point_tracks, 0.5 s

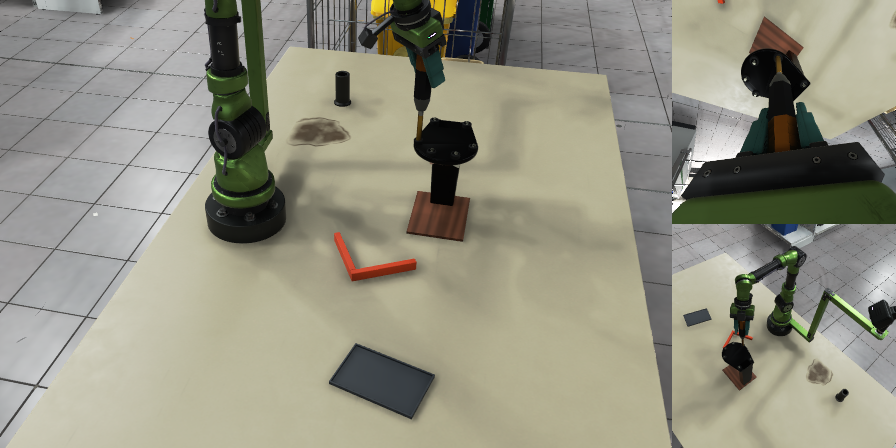R 173 -277 1273, 32 62 71, -50 -53 69, 35. Camera 898, -1 -79 -61
0: (412.8, 19.2, 1.187)
1: (437.5, 78.9, 1.254)
2: (419.9, 67.7, 1.292)

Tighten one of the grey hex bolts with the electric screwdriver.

0: (413.2, 21.5, 1.190)
1: (432.3, 77.5, 1.268)
2: (425.5, 73.2, 1.283)
